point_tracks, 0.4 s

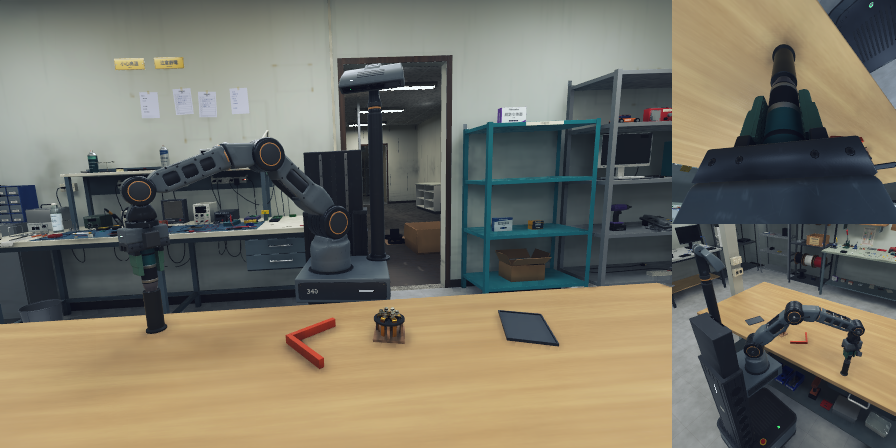R -461 108 802, 5 99 15, 60 -15 78, 36. Base. Camera 369, -4 -99 -15
0: (140.8, 218.5, 0.784)
1: (135.3, 269.7, 0.780)
2: (159.2, 264.0, 0.824)
base: (0.000, 0.000, 0.000)

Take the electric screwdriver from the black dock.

0: (139.0, 204.6, 0.779)
1: (141.3, 254.4, 0.789)
2: (150.0, 252.6, 0.804)
